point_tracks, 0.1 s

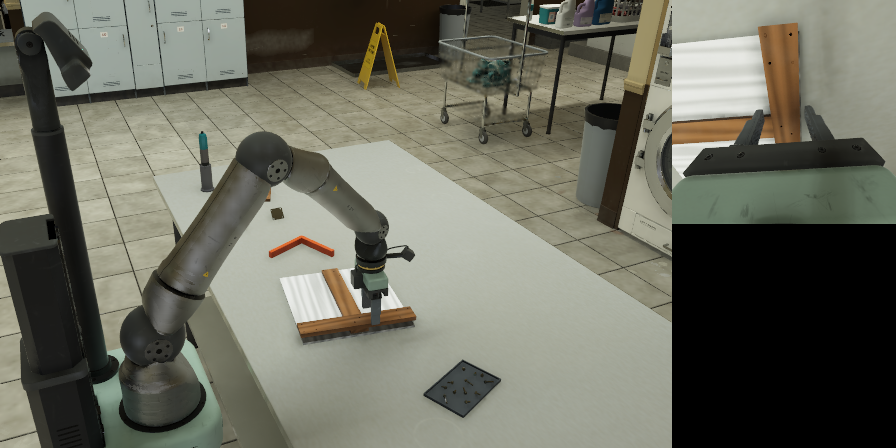R 82 205 1527, 2 89 46, 26 44 -86, 58. Base. Camera 919, 0 -89 -45
0: (370.1, 266.3, 1.472)
1: (364.8, 301.1, 1.561)
2: (375.1, 319.5, 1.493)
base: (0.000, 0.000, 0.000)

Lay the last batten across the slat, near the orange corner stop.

0: (368.8, 248.8, 1.466)
1: (362.1, 284.9, 1.554)
2: (375.4, 302.1, 1.489)
